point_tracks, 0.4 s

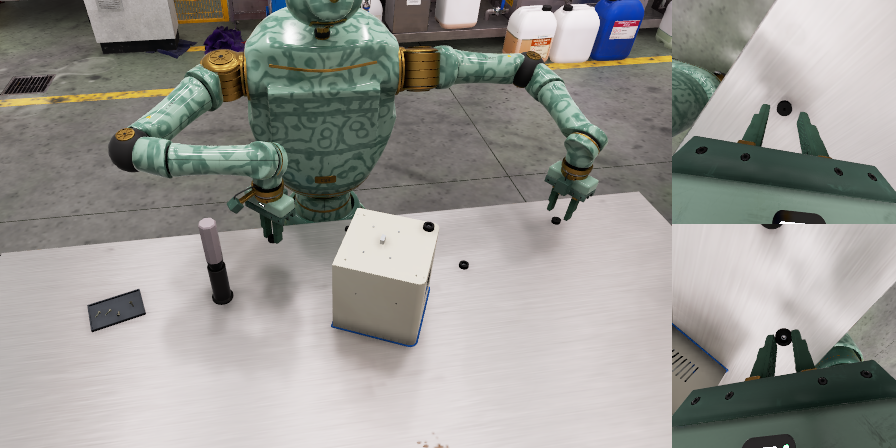R -147 25 1211, -1 75 66, -80 -41 45, 22. L 585 -35 1355, -1 75 66, 62 52 -58, 39. Base. Camera 1667, 0 -75 -66
0: (267.7, 193.2, 1.131)
1: (278.6, 237.3, 1.202)
2: (265.3, 229.9, 1.221)
10: (573.1, 172.1, 1.275)
11: (568.9, 215.3, 1.338)
12: (549.0, 203.7, 1.372)
base: (0.000, 0.000, 0.000)

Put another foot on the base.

0: (284.4, 185.6, 1.054)
1: (291.0, 234.3, 1.121)
2: (284.4, 224.4, 1.145)
10: (573.4, 172.2, 1.275)
11: (569.1, 215.4, 1.337)
12: (549.3, 203.8, 1.372)
